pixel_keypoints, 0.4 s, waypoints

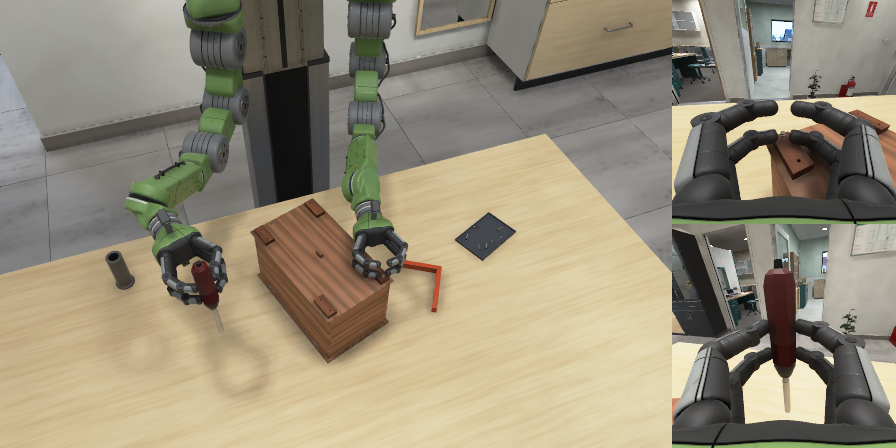R -230 111 1010, 57 62 -53, -82 47 -33, 23, tips 19 -21 145, 18 18 144, -18 19 144, -18 -20 144. L 104 104 1239, 17 78 -61, -98 13 -12, 11, tips 18 14 130, 18 -14 131, -18 -14 131, -18 14 131. Base. Camera 1988, 0 -65 -76

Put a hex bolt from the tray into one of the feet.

R340527500376586497362598502t500520492i500470485m500470486r500530486 L535504497539571497556567498t500500500i500500500m500500500r500500500 B500500500
